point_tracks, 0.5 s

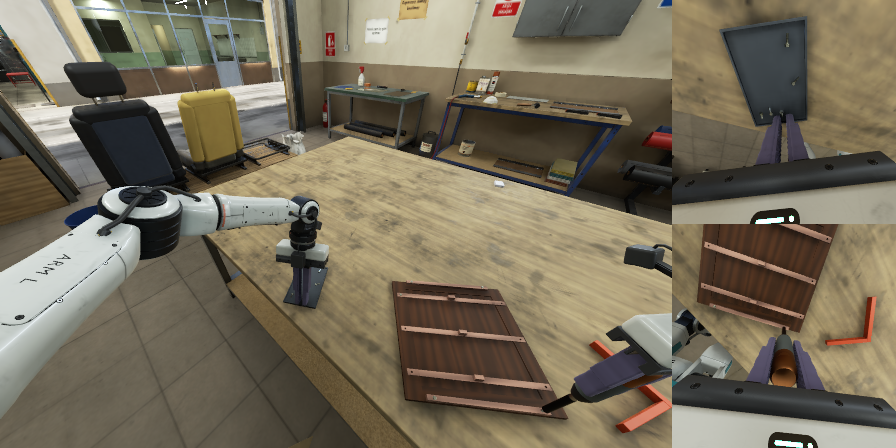R 402 242 340, 0 78 63, 100 -3 4, 30. L -96 210 628, -6 94 32, 98 12 -15, 10. Base. Camera 1336, 0 -78 -62
0: (675.8, 349.0, 0.264)
1: (584.2, 383.7, 0.339)
2: (615.6, 381.7, 0.341)
10: (301.6, 259.6, 0.590)
11: (306.0, 298.6, 0.626)
12: (295.8, 296.8, 0.631)
base: (0.000, 0.000, 0.000)

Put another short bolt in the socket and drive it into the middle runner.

0: (673.5, 350.0, 0.266)
1: (592.2, 383.8, 0.341)
2: (604.8, 383.0, 0.342)
10: (301.6, 260.3, 0.591)
11: (304.4, 298.8, 0.629)
12: (297.6, 297.6, 0.632)
